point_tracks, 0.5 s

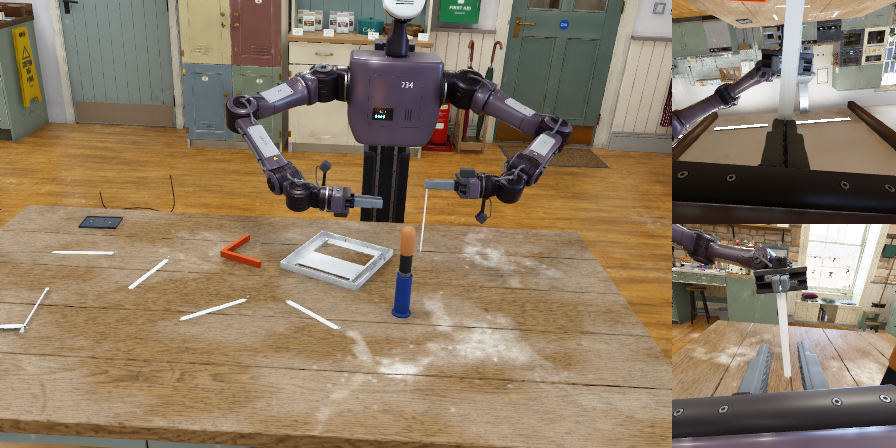R 109 -57 1663, 100 8 -1, -3 26 -97, 28. L 243 -103 1648, -100 -4 2, -3 26 -97, 2. Base. Camera 862, 4 -91 -42
0: (331.1, 197.7, 1.664)
1: (376.4, 199.4, 1.686)
2: (377.1, 203.6, 1.640)
10: (475.1, 185.1, 1.645)
11: (429.2, 184.0, 1.637)
12: (428.2, 182.4, 1.658)
base: (0.000, 0.000, 0.000)

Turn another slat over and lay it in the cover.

0: (343.6, 198.3, 1.664)
1: (388.8, 200.0, 1.682)
2: (389.6, 203.7, 1.642)
10: (475.0, 185.0, 1.645)
11: (429.0, 183.9, 1.638)
12: (428.2, 182.4, 1.657)
